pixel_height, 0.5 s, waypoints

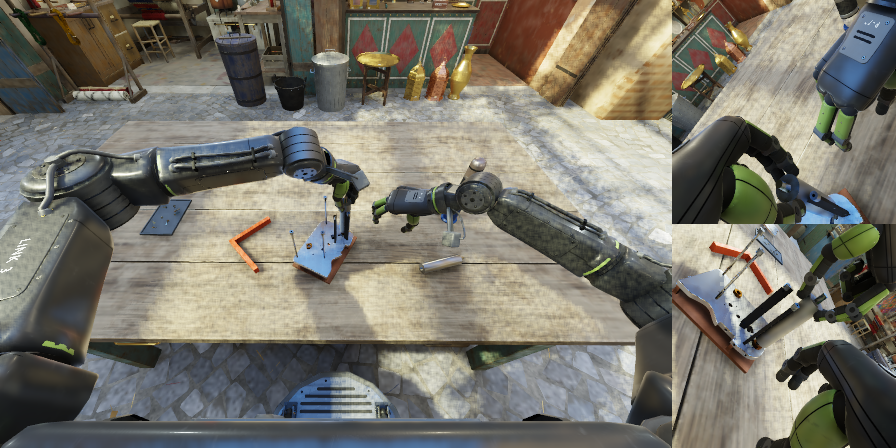R 142 474 399, -10 97 24, -91 -19 36, 58, tips 15 10 124, 24 83 126, 6 83 125, -10 40 66, -21 39 60. L 27 409 415, 6 100 3, -57 6 -82, 20, tips 15 -23 124, 23 -58 125, 6 -59 126, -10 -43 56, -22 -42 51. Base. Head 0 50. Camera 566, 0 77 64, 100 0 0

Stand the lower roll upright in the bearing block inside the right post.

R390222092500500500501t501500500i500500500m500501500r500501499l500500499 L345201155500500500485t502474492i498512495m499512494r500500500l500500500 B500500500
